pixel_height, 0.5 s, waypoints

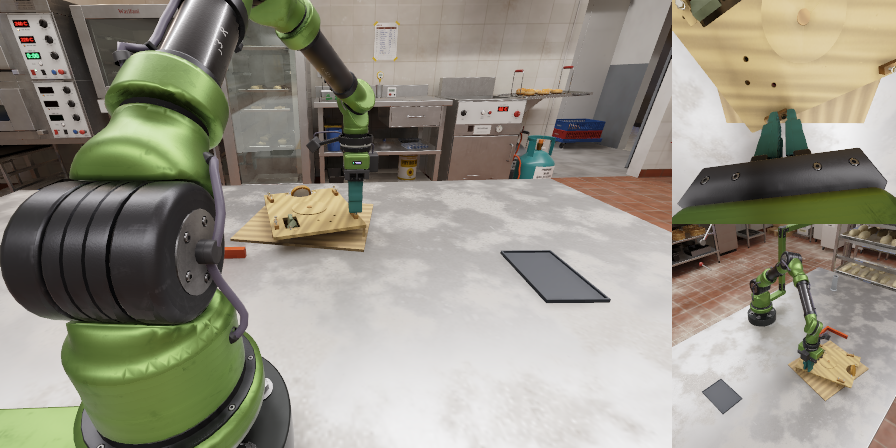R 39 257 642, 0 100 0, 0 0 100, 11. Camera 314, -1 43 90, 100 1 0

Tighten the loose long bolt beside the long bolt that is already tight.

R353203058500413500500
